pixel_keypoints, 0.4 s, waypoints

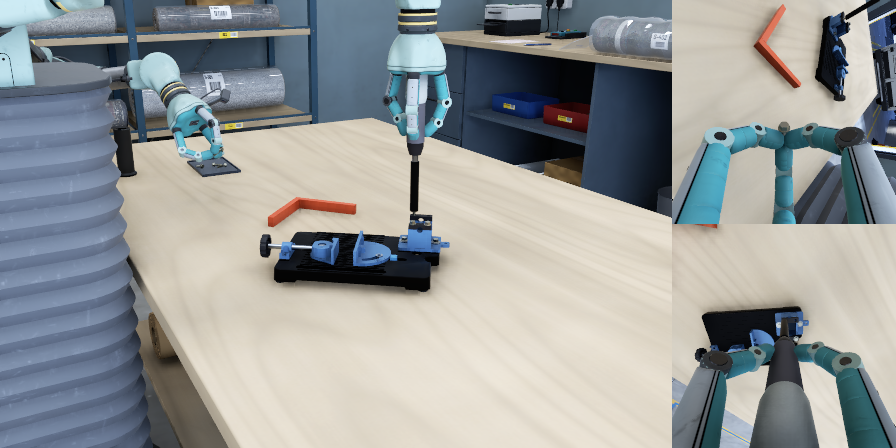R 127 -152 1070, 2 94 34, 73 22 -64, 21, tips 0 -20 146, 16 10 145, -15 8 146. L -246 -139 1354, 55 78 -30, 48 -59 -65, 1, tips 0 9 133, 8 -4 133, -7 -4 132. Base. Camera 438, -1 -94 -34

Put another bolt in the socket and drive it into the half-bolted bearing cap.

R579249501570361497584365506t502525486i471478476m525486483 L350333501381394502378401499t500495497i496505496m503502497 B500500500
